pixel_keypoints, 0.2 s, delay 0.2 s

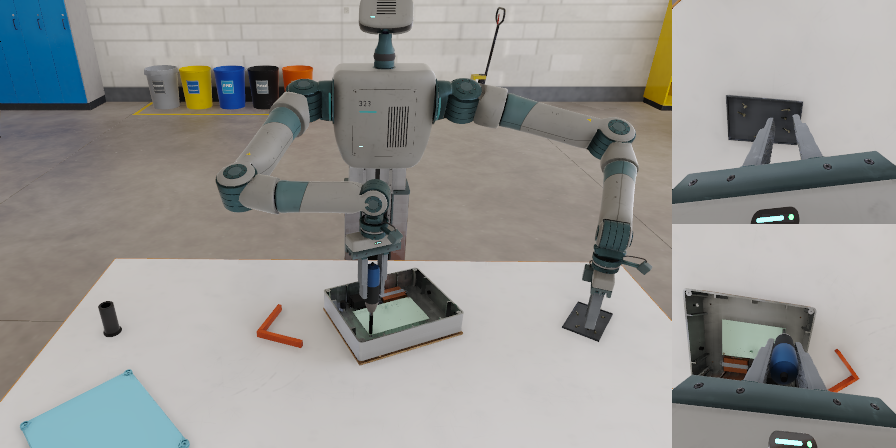R 91 169 1277, 1 89 46, -92 18 -34, 37. L 690 259 1364, 1 89 46, -43 42 -80, 34. Base. Camera 896, -1 -89 -46

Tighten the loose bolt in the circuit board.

R536533497537592492531595502 L762586500 B500500500
